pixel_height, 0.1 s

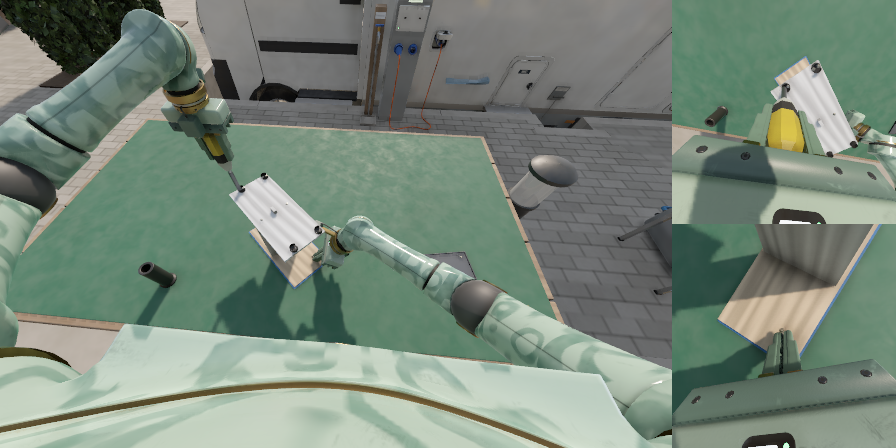R -60 655 302, -57 82 6, 9 0 100, 2. L -272 351 426, 0 100 1, 100 0 -8, 33. Base. Head 5 57. Camera 677, 0 84 55, 100 0 0

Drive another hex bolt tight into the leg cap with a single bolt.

R316256020500500500498 L220154323499500500467 B500500500
